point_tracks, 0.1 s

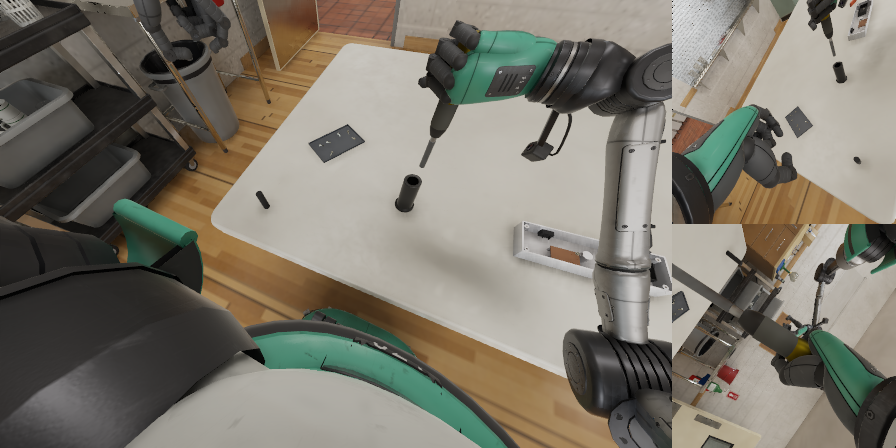R 140 -244 329, -42 -76 50, -90 41 -14, 0, tips 36 65 102, 19 36 70, 5 35 69, -9 32 63, -22 32 59. L -213 -270 363, 6 48 88, -90 40 -15, 16, tips 17 -25 107, 17 -69 108, 6 -43 74, -10 -40 66, -22 -39 60. Base. Head 26 54. Camera 494, -6 -47 -88
0: (493.4, 96.6, 0.270)
1: (436.3, 55.2, 0.331)
2: (424.8, 59.3, 0.328)
3: (0.036, 0.065, 0.102)
4: (0.019, 0.036, 0.070)
5: (0.005, 0.035, 0.069)
6: (-0.009, 0.032, 0.063)
7: (-0.022, 0.032, 0.059)
10: (143.4, -60.4, 0.258)
11: (192.7, 60.0, 0.361)
12: (214.5, 53.7, 0.366)
13: (0.017, -0.025, 0.107)
14: (0.017, -0.069, 0.108)
15: (0.006, -0.043, 0.074)
16: (-0.010, -0.040, 0.066)
17: (-0.022, -0.039, 0.060)
base: (0.000, 0.000, 0.000)
head: (0.446, 0.941)

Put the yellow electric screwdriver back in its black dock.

0: (494.4, 95.9, 0.269)
1: (436.9, 55.1, 0.330)
2: (425.4, 59.2, 0.328)
3: (0.034, 0.071, 0.099)
4: (0.021, 0.043, 0.056)
5: (0.006, 0.043, 0.058)
6: (-0.009, 0.041, 0.053)
7: (-0.022, 0.041, 0.052)
10: (144.1, -60.6, 0.258)
11: (193.0, 59.9, 0.361)
12: (214.9, 53.6, 0.366)
17: (-0.021, -0.039, 0.059)
base: (0.000, 0.000, 0.023)
